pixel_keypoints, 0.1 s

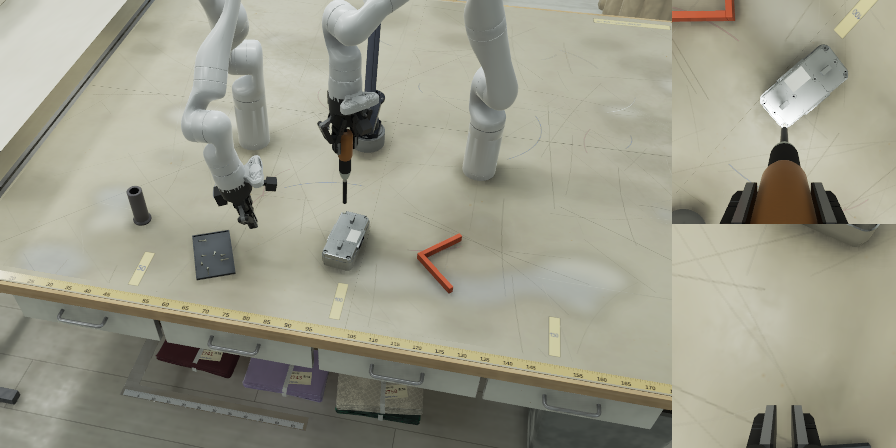R -209 -14 1717, 21 62 75, 12 75 -65, 10. L 22 -192 1641, 1 70 72, -86 37 -34, 36. Camera 1328, -1 -69 -72

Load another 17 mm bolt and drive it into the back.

R383438505393482504394495504 L508313499505378503512374496
